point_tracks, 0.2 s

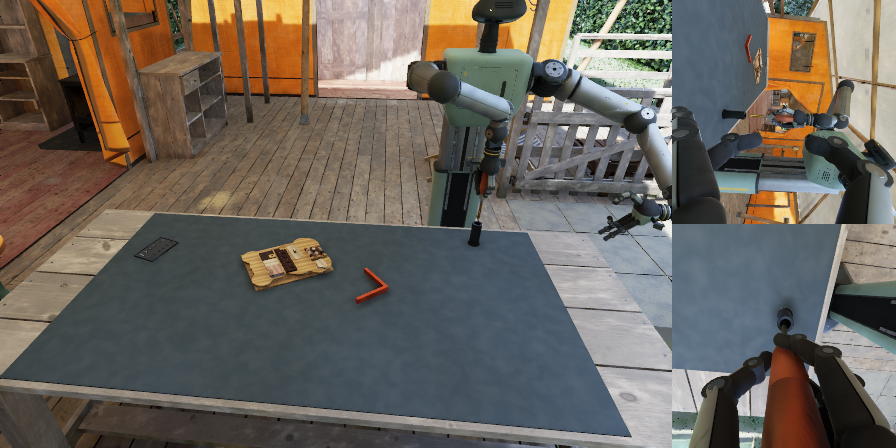R 568 -126 1646, -1 86 52, -7 -52 85, 28, tips 0 -20 144, 23 -2 145, 0 25 147, -23 0 144. L 935 -47 1463, -100 -5 8, 0 -85 -52, 43, tips 0 31 129, 23 -100 131, 0 -30 130, -23 -102 129. Base. Camera 987, 0 -86 -52
0: (489.2, 161.1, 1.584)
1: (485.5, 193.0, 1.626)
2: (480.9, 187.4, 1.666)
3: (0.000, -0.020, 0.144)
4: (0.023, -0.002, 0.145)
5: (0.000, 0.025, 0.147)
6: (-0.023, 0.000, 0.144)
10: (646.6, 210.9, 1.453)
11: (612.5, 201.0, 1.447)
12: (606.3, 217.2, 1.480)
13: (0.000, 0.031, 0.129)
14: (0.023, -0.100, 0.131)
15: (0.000, -0.030, 0.130)
16: (-0.023, -0.102, 0.129)
base: (0.000, 0.000, 0.000)

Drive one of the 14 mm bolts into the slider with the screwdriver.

0: (489.4, 160.6, 1.582)
1: (485.1, 191.7, 1.630)
2: (481.9, 187.8, 1.658)
3: (0.000, 0.008, 0.130)
4: (0.023, -0.006, 0.143)
5: (0.000, -0.001, 0.137)
6: (-0.023, -0.003, 0.143)
10: (646.6, 210.9, 1.453)
11: (612.5, 200.9, 1.447)
12: (606.3, 217.2, 1.480)
13: (0.000, 0.032, 0.129)
14: (0.023, -0.103, 0.128)
